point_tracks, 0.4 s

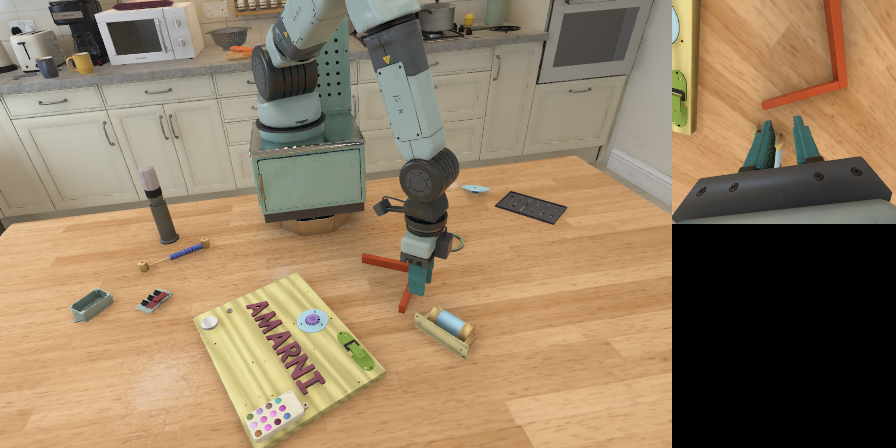R 156 107 761, 5 83 55, 49 -50 71, 28. Camera 575, -7 -84 -54
0: (423.8, 227.5, 0.695)
1: (414.8, 288.8, 0.744)
2: (423.6, 273.3, 0.778)

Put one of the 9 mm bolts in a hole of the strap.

0: (450.5, 207.3, 0.751)
1: (444.2, 264.9, 0.802)
2: (444.0, 251.0, 0.837)
